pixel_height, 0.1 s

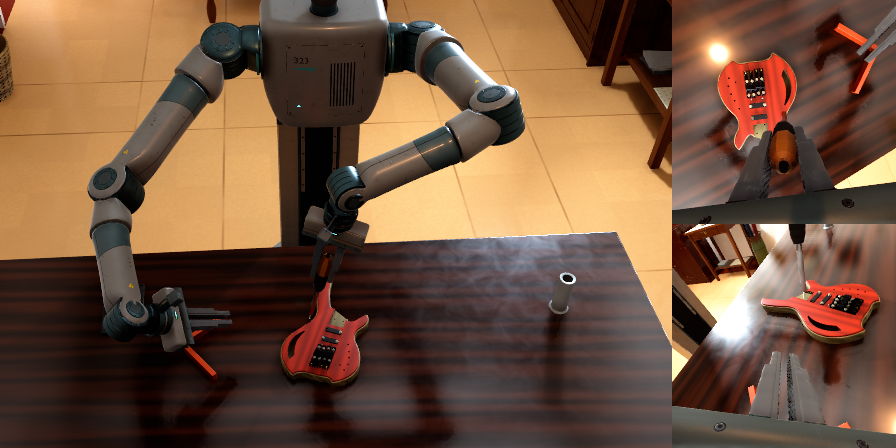R -216 1428 1183, 67 56 48, 30 40 -87, 9. L 4 1318 1227, -18 98 4, -95 -18 24, 27. Base. Camera 1547, 2 69 72, 100 -3 0

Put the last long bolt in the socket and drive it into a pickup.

R223318119500500500501 L327274216496500483473 B500500500
